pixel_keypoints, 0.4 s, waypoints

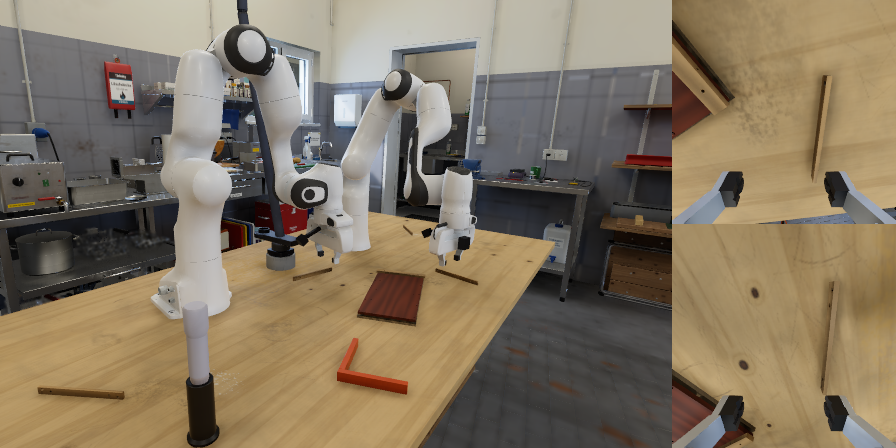R -26 99 1220, -1 97 24, -59 -20 78, 68. L 360 111 1236, -2 97 23, 74 -14 65, 68. Camera 464, 2 -97 -23

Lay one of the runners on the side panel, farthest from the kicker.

R486492501494554502477543499 L616496500620547500605555500
